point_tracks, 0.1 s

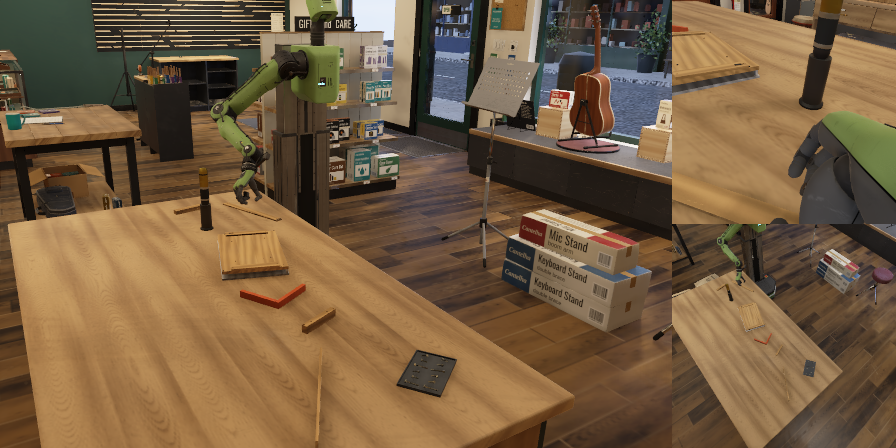R -329 -78 2289, 34 94 4, -63 26 -73, 25, tips 16 19 106, 17 74 107, 6 44 74, -10 40 66. Base. Camera 750, 1 -94 -34
0: (240.4, 174.3, 2.285)
1: (255.3, 201.8, 2.306)
2: (246.7, 204.5, 2.273)
3: (0.016, 0.019, 0.106)
4: (0.017, 0.074, 0.107)
5: (0.006, 0.044, 0.074)
6: (-0.010, 0.040, 0.066)
base: (0.000, 0.000, 0.000)

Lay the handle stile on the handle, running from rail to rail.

0: (241.5, 180.8, 2.295)
1: (256.4, 208.0, 2.318)
2: (248.1, 211.0, 2.285)
4: (0.017, 0.075, 0.107)
5: (0.006, 0.044, 0.073)
